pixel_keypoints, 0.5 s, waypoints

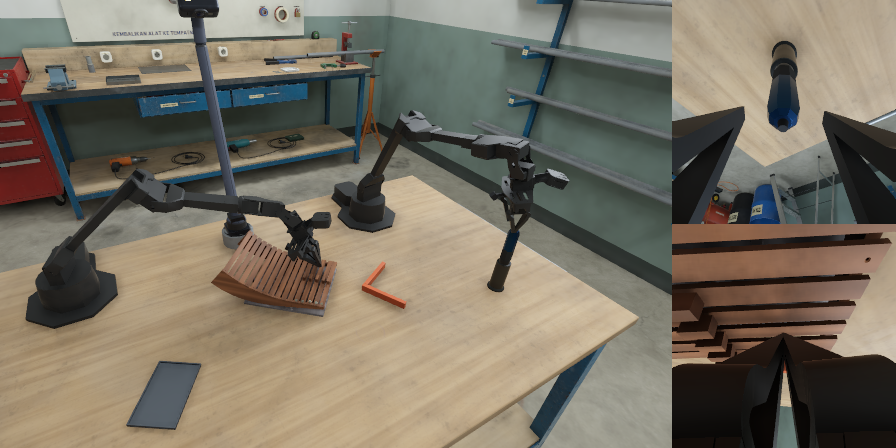R -48 114 1102, 53 76 38, 17 -53 83, 0. L 467 -3 1008, 17 84 51, 17 -54 83, 55. Camera 751, 4 -84 -54

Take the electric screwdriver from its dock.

R460515502483564501484557501 L677455520671503518677526519
